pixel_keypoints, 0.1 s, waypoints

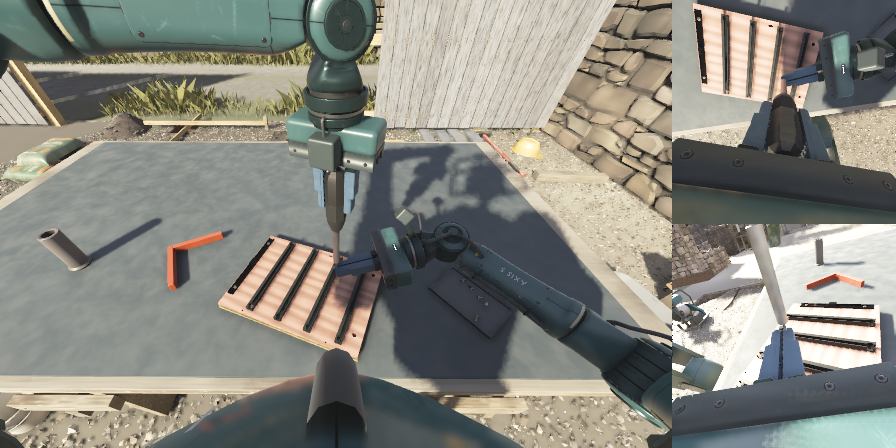R 10 86 481, -97 25 4, -14 -67 73, 2. L 1 -35 372, 1 72 69, 92 27 -28, 30. Base. Head 0 43. Camera 505, 0 -73 -68

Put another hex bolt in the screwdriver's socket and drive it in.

R566544497505570503504560494 L500348508505472514493466495 B500500500 E499500
